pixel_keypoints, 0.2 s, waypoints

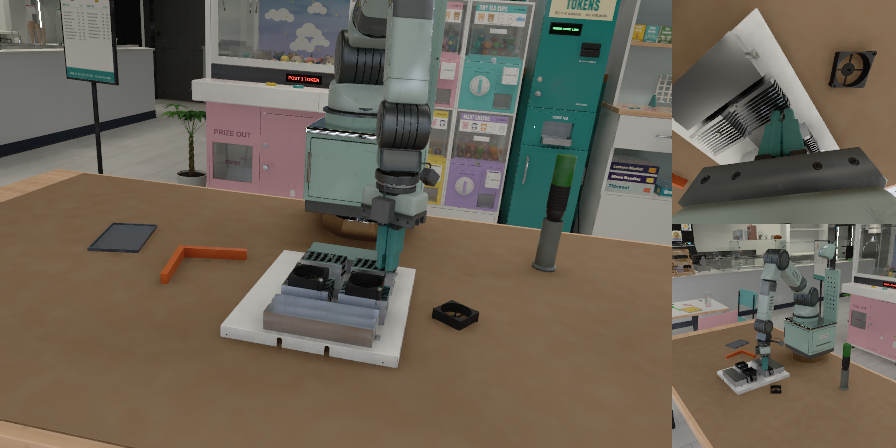R 86 61 898, -7 94 33, 82 24 -52, 6. Camera 428, 7 -94 -33

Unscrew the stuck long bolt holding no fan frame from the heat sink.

R557449502545551500555556504
